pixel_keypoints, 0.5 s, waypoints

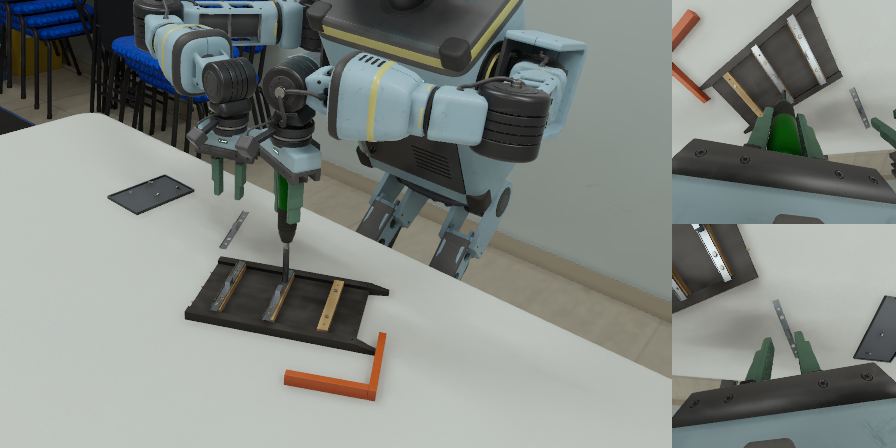R -196 -62 1277, -8 86 51, -95 -22 23, 30. L -77 -23 1111, -8 86 50, -52 -46 72, 31. Base. Camera 1461, 8 -86 -50

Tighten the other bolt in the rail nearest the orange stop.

R393357500405452500381444500 L454375501447474490453482511 B500500500
